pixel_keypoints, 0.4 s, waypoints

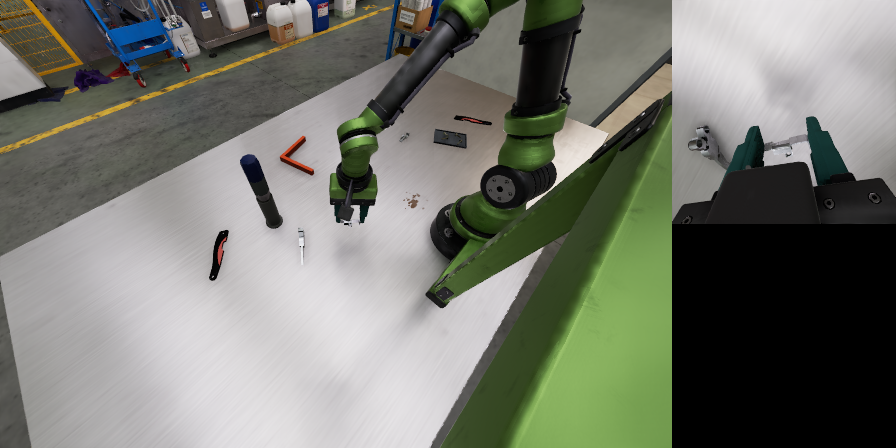R 35 -20 551, 0 54 84, 100 2 -1, 47. Camera 532, 0 -54 -84

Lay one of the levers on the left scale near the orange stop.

R523393607510440600529452576
